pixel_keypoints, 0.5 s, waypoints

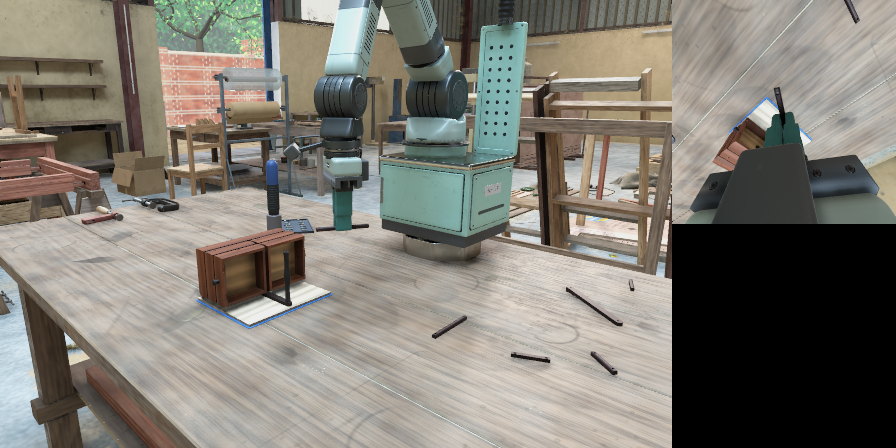R 12 -2 899, 1 97 25, 23 24 -94, 6. Camera 389, -1 -97 -26

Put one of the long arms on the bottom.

R398383519403478516401482522
